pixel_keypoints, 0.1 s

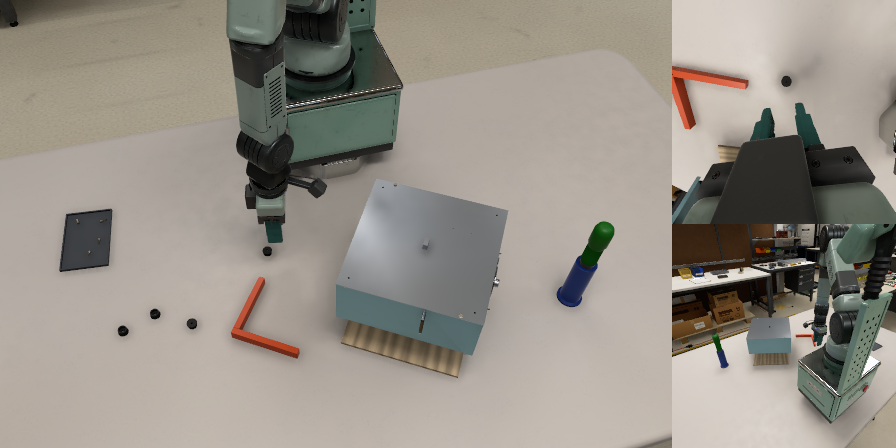R -118 9 1258, 0 62 78, -4 -78 62, 32. Camera 1085, 0 -62 -78

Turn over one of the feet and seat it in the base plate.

R425456525430531524431500523
